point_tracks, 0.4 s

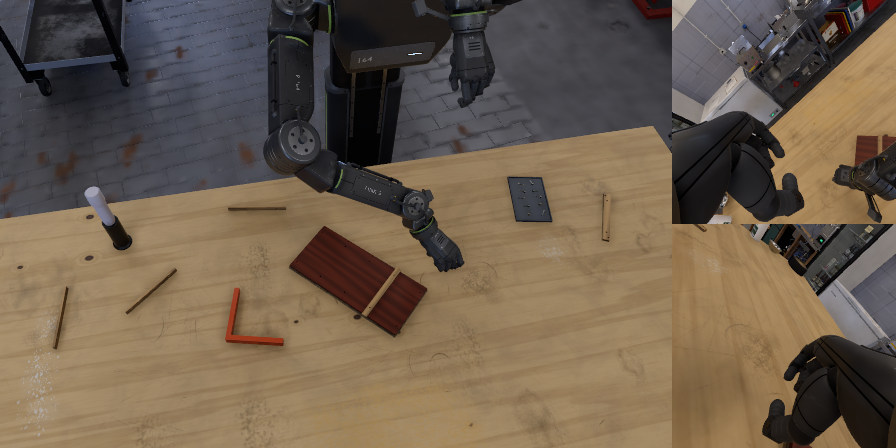R 258 93 1307, 8 60 80, 80 44 -40, 14, tips 14 21 91, 14 58 92, 5 36 62, -8 34 56, -18 33 50. L 219 -228 978, 0 55 84, -19 -82 54, 11, tips 14 -23 90, 14 -56 92, 5 -36 62, -9 -34 55, -18 -33 50. Base. Camera 1200, 1 -55 -84
0: (446.6, 232.8, 1.211)
1: (436.0, 258.6, 1.314)
2: (448.5, 265.2, 1.300)
3: (0.014, 0.021, 0.091)
4: (0.014, 0.058, 0.092)
5: (0.005, 0.036, 0.062)
6: (-0.008, 0.034, 0.056)
7: (-0.018, 0.033, 0.050)
10: (471.0, 41.1, 0.877)
11: (454.2, 90.4, 0.986)
12: (459.4, 102.4, 0.970)
13: (0.014, -0.023, 0.090)
14: (0.014, -0.056, 0.092)
15: (0.005, -0.036, 0.062)
16: (-0.009, -0.034, 0.055)
17: (-0.018, -0.033, 0.050)
base: (0.000, 0.000, 0.000)

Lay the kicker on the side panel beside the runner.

0: (472.1, 220.4, 1.237)
1: (462.4, 248.4, 1.337)
2: (475.1, 254.3, 1.322)
3: (0.014, 0.020, 0.091)
7: (-0.018, 0.033, 0.049)
10: (471.4, 41.0, 0.878)
11: (454.5, 90.3, 0.986)
12: (459.9, 102.4, 0.970)
14: (0.014, -0.056, 0.091)
15: (0.005, -0.036, 0.063)
17: (-0.018, -0.032, 0.050)
